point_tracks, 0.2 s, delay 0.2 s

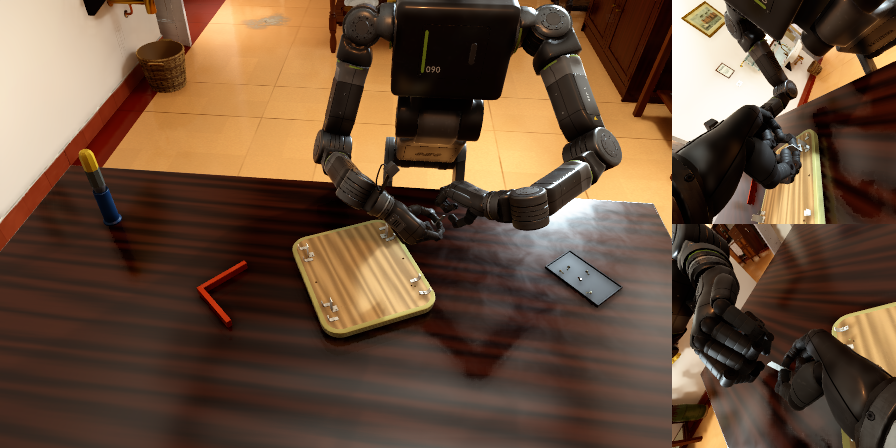R 246 0 1202, 84 -1 54, 30 85 -44, 0, tips 18 39 106, 19 51 107, 7 45 63, -10 43 56, -22 42 51. L 247 -21 1173, -46 51 73, 46 84 -30, 6, tips 18 -32 106, 18 -62 108, 6 -44 74, -10 -40 66, -22 -40 59. Base. Camera 943, -1 -73 -68
0: (400.5, 223.6, 1.136)
1: (438.3, 219.3, 1.206)
2: (441.6, 226.6, 1.197)
3: (0.018, 0.039, 0.106)
4: (0.019, 0.051, 0.107)
5: (0.007, 0.045, 0.063)
6: (-0.010, 0.043, 0.056)
7: (-0.022, 0.042, 0.051)
10: (477.9, 184.1, 1.086)
11: (446.2, 218.6, 1.169)
12: (440.4, 209.3, 1.177)
13: (0.018, -0.032, 0.106)
14: (0.018, -0.062, 0.108)
15: (0.006, -0.044, 0.074)
16: (-0.010, -0.040, 0.066)
17: (-0.022, -0.040, 0.059)
base: (0.000, 0.000, 0.000)

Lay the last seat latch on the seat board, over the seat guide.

0: (400.1, 223.7, 1.136)
1: (438.0, 219.4, 1.206)
2: (441.3, 226.6, 1.197)
3: (0.019, 0.045, 0.103)
4: (0.020, 0.045, 0.104)
7: (-0.021, 0.041, 0.052)
10: (472.8, 189.3, 1.096)
11: (442.0, 222.6, 1.181)
12: (436.4, 213.4, 1.189)
